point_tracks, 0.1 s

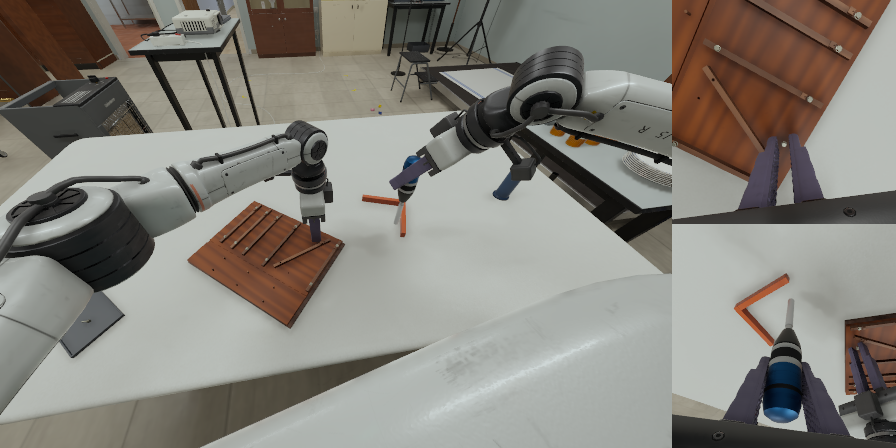R 148 -100 492, -34 21 91, -78 48 -40, 37. L -53 26 588, 0 65 76, -13 -76 64, 14. Base. Head -20 50. Camera 498, 0 -64 -77
0: (445.9, 149.4, 0.382)
1: (410.7, 172.4, 0.504)
2: (393.7, 182.9, 0.480)
10: (311.3, 199.7, 0.496)
11: (314.5, 227.8, 0.599)
12: (315.4, 238.1, 0.577)
base: (0.000, 0.000, 0.000)
head: (-0.348, 0.874)

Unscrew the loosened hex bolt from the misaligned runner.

0: (446.4, 148.6, 0.381)
1: (409.6, 172.7, 0.500)
2: (395.4, 181.4, 0.481)
10: (311.0, 199.7, 0.496)
11: (317.0, 228.1, 0.598)
12: (312.0, 237.8, 0.577)
